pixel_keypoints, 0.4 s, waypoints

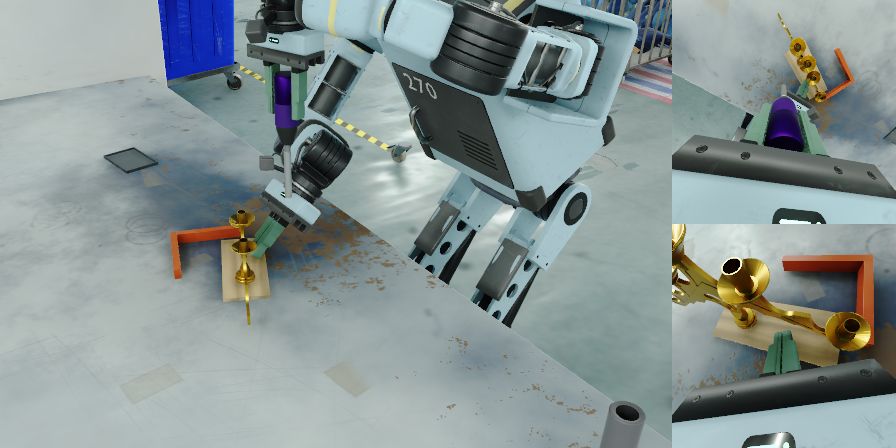R -140 45 1288, -60 80 -3, -56 -40 72, 0. L -75 -176 1107, -2 89 47, -80 -29 52, 36. Base. Camera 1442, 1 -88 -48

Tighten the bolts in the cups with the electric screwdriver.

R459461502424546502416537505 L448207499445323491454328508 B500500500
